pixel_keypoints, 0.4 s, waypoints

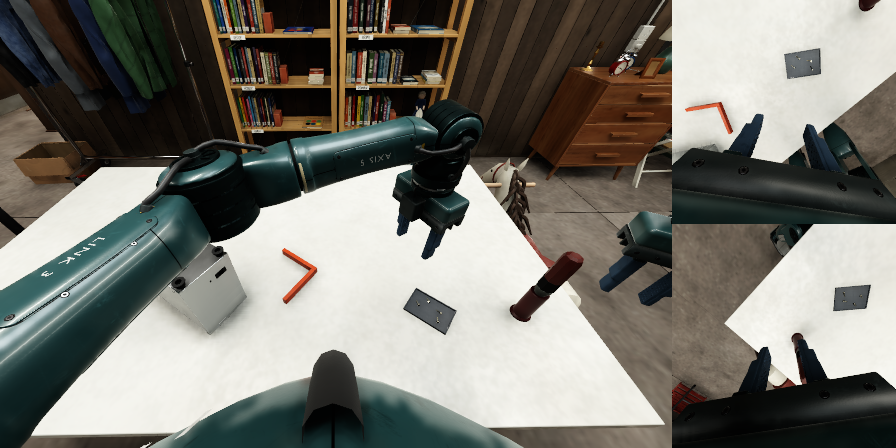R 448 100 398, 0 73 68, -87 -33 35, 38. L 146 30 480, 0 73 69, 52 59 -62, 56. Base. Camera 632, 0 -73 -68

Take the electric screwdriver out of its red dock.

R860513502814608501766584501 L594443503593543501564504501 B500430500
